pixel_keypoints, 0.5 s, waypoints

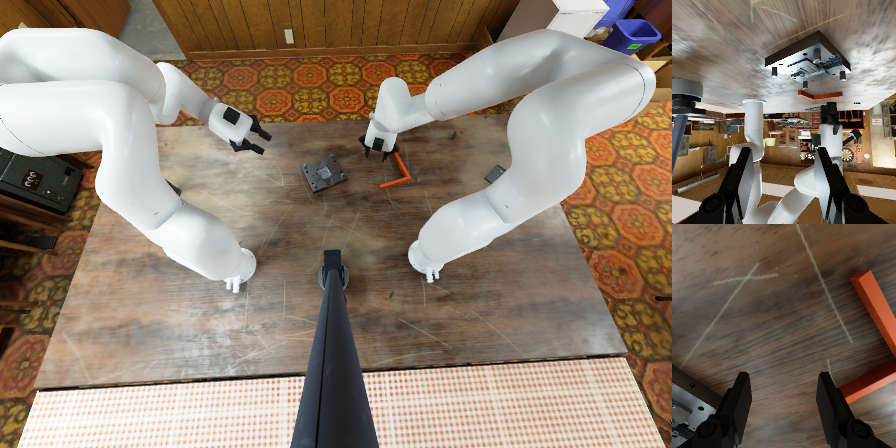R 154 -266 851, -1 36 93, 94 31 -11, 56. L -248 -271 741, 82 42 38, 29 -89 35, 52. Camera 782, 0 -36 -93

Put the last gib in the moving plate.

R576342524560369528574387514 L388344500429364500420389500
